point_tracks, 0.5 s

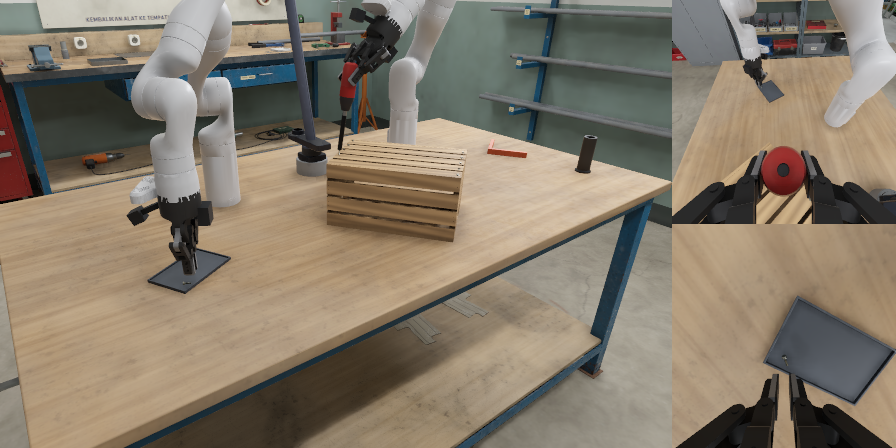R -284 71 933, 0 90 44, -4 -44 90, 11. L 36 -350 1128, -61 79 -3, -52 -37 77, 37. Camera 534, 0 -90 -44
0: (179.4, 203.0, 0.880)
1: (186.4, 264.0, 0.919)
2: (190.2, 255.8, 0.947)
10: (381.7, 33.2, 1.132)
11: (344.0, 71.6, 1.150)
12: (357.3, 74.8, 1.106)

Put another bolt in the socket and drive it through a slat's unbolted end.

0: (179.4, 203.0, 0.880)
1: (186.4, 264.0, 0.919)
2: (190.2, 255.9, 0.947)
10: (367.5, 28.8, 1.108)
11: (335.2, 73.1, 1.133)
12: (346.0, 75.8, 1.097)
